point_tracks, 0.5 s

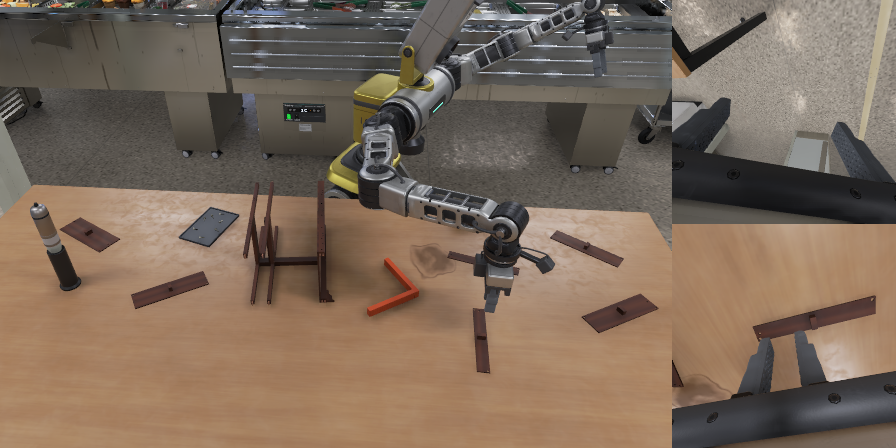R 321 160 1114, 1 79 62, -19 61 -77, 24. L 844 -487 1702, 24 94 24, 53 -33 78, 110. Base. Camera 888, -1 -79 -61
0: (499.0, 256.8, 1.040)
1: (488.5, 292.4, 1.131)
2: (489.3, 307.6, 1.096)
10: (595.3, 31.5, 1.674)
11: (602.5, 68.1, 1.753)
12: (596.9, 72.4, 1.651)
base: (0.000, 0.000, 0.000)

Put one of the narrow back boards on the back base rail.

0: (492.3, 280.8, 1.029)
1: (482.1, 315.1, 1.120)
2: (483.2, 331.2, 1.085)
10: (595.3, 31.6, 1.674)
11: (602.5, 68.2, 1.753)
12: (596.9, 72.5, 1.652)
